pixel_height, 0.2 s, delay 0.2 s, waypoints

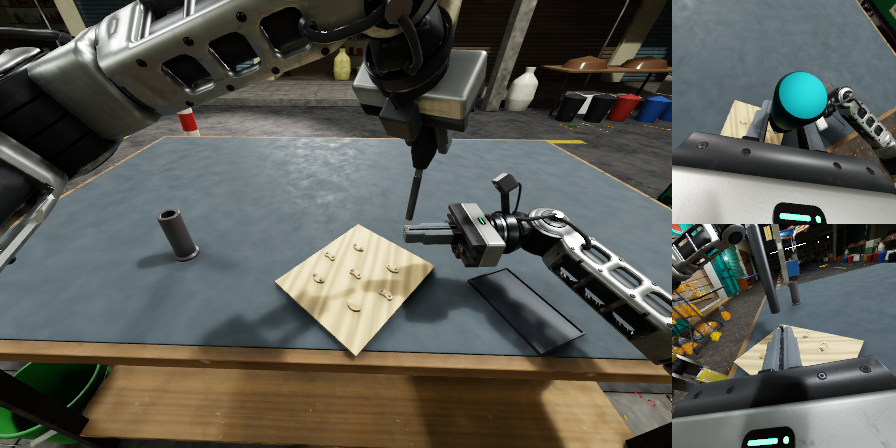R 126 271 329, -100 6 5, 5 0 100, 2. L 120 113 333, 44 71 56, 79 0 -61, 34. Base. Camera 381, 0 61 80, 100 0 0

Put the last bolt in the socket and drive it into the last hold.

R410233109500500499502 L426140265500500500466 B500500500
